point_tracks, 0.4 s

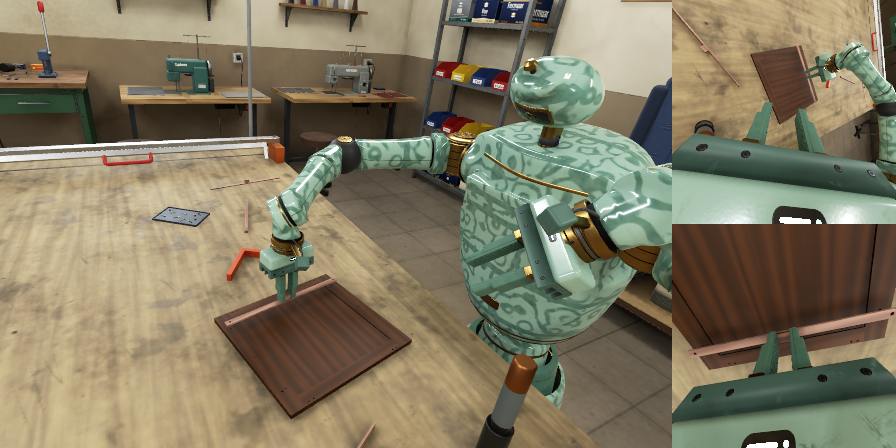R -112 159 900, -7 89 45, -77 24 -59, 17. L 193 66 532, -67 42 62, 2 -82 58, 34. Base. Camera 598, 8 -89 -45
0: (286.4, 247.3, 0.846)
1: (292.2, 290.3, 0.911)
2: (278.5, 295.8, 0.889)
10: (571.7, 237.0, 0.458)
11: (475.4, 255.3, 0.547)
12: (483.0, 290.9, 0.516)
base: (0.000, 0.000, 0.000)

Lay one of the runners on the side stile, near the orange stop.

0: (285.8, 250.3, 0.851)
1: (288.5, 294.3, 0.910)
2: (281.1, 297.3, 0.898)
10: (571.7, 237.1, 0.458)
11: (475.3, 255.4, 0.547)
12: (483.0, 291.0, 0.516)
